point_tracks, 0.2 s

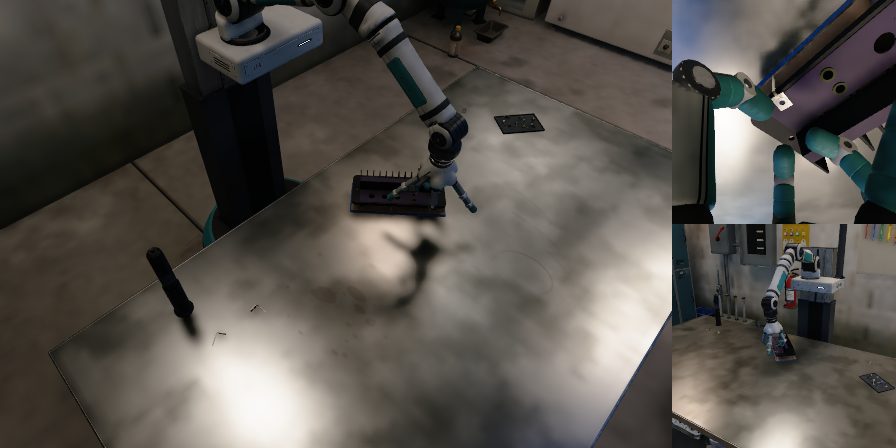R 269 -80 1240, 3 55 84, 20 -82 53, 35, tips 0 -26 133, 112 -37 129, 15 21 133, -15 21 132, -112 -37 130. Base. Camera 973, -1 -65 -76
0: (438.2, 166.6, 1.139)
1: (430.3, 202.4, 1.225)
2: (432.0, 186.9, 1.254)
3: (0.000, -0.026, 0.133)
4: (0.112, -0.037, 0.129)
5: (0.015, 0.021, 0.133)
6: (-0.015, 0.021, 0.132)
7: (-0.112, -0.037, 0.130)
base: (0.000, 0.000, 0.000)

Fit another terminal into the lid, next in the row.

0: (440.0, 168.4, 1.144)
1: (432.7, 204.0, 1.230)
2: (433.3, 188.3, 1.259)
3: (0.000, -0.025, 0.133)
4: (0.112, -0.036, 0.130)
7: (-0.114, -0.037, 0.128)
